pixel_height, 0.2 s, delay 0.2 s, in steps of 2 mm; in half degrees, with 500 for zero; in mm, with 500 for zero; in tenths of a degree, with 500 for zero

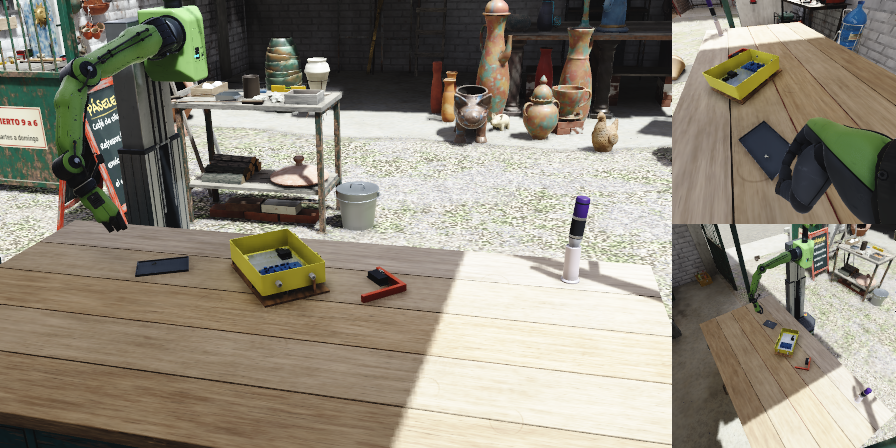R -630 704 1824, 18 84 51, 60 31 -73, 0, tips 18 41 106, 19 54 107, 6 44 66, -10 42 59. Base. Camera 1590, -1 37 93, 100 3 0

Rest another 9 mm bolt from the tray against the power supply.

R137223445499493501501t500502499i500498498m500500500r500500500 B522500501
